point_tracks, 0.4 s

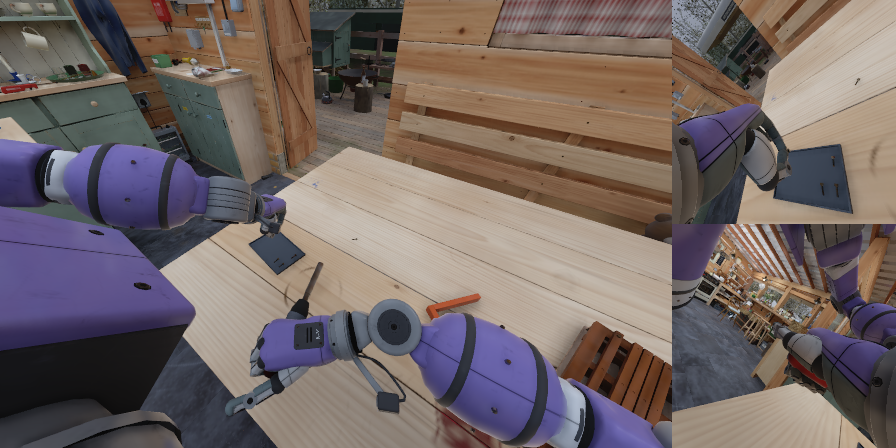R -117 231 354, -59 62 52, -81 -38 -45, 0, tips 67 94 79, 21 35 72, 5 35 71, -11 33 66. L -157 18 587, -11 64 76, -29 71 -64, 0, tips 18 -41 106, 19 -53 107, 6 -45 63, -10 -43 56. Base. Head 36 44. Camera 502, 0 -72 -69
0: (299.2, 343.3, 0.291)
1: (267.0, 369.8, 0.358)
2: (254.9, 368.7, 0.349)
3: (0.067, 0.094, 0.079)
4: (0.021, 0.035, 0.072)
5: (0.005, 0.035, 0.071)
6: (-0.011, 0.033, 0.066)
10: (270.2, 196.0, 0.496)
11: (273.5, 232.5, 0.581)
12: (277.0, 226.9, 0.593)
13: (0.018, -0.041, 0.106)
14: (0.019, -0.053, 0.107)
15: (0.006, -0.045, 0.063)
16: (-0.010, -0.043, 0.056)
base: (0.000, 0.000, 0.000)
head: (0.623, 0.761)

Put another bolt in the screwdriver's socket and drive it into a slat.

0: (299.1, 343.3, 0.291)
1: (267.2, 369.5, 0.358)
2: (255.1, 368.5, 0.349)
3: (0.064, 0.096, 0.079)
4: (0.022, 0.035, 0.067)
5: (0.005, 0.038, 0.064)
6: (-0.011, 0.036, 0.059)
10: (282.3, 193.7, 0.481)
11: (281.7, 231.6, 0.564)
12: (286.9, 226.8, 0.576)
13: (0.018, -0.046, 0.103)
14: (0.020, -0.049, 0.105)
head: (0.621, 0.761)
